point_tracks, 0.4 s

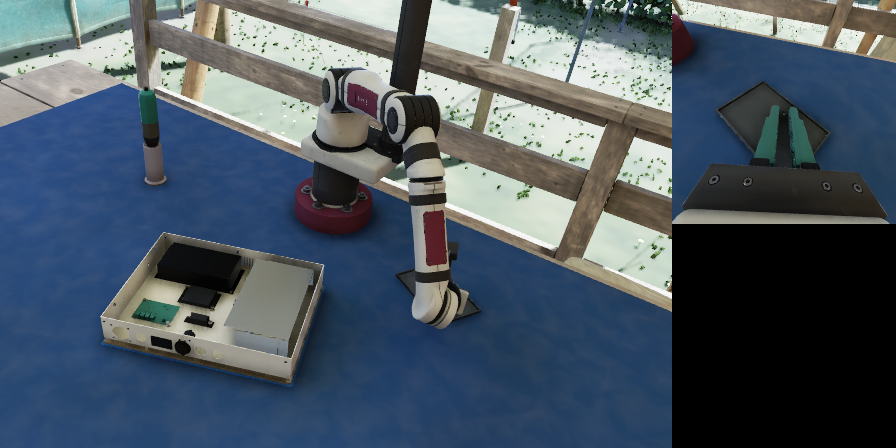R 212 120 1148, 26 -1 96, 92 30 -25, 14. Camera 768, 9 -81 -58
0: (441.2, 294.3, 1.032)
1: (438.7, 283.6, 1.152)
2: (455.8, 289.4, 1.144)

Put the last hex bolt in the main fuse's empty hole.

0: (441.0, 295.4, 1.038)
1: (438.5, 284.7, 1.158)
2: (455.6, 290.5, 1.149)
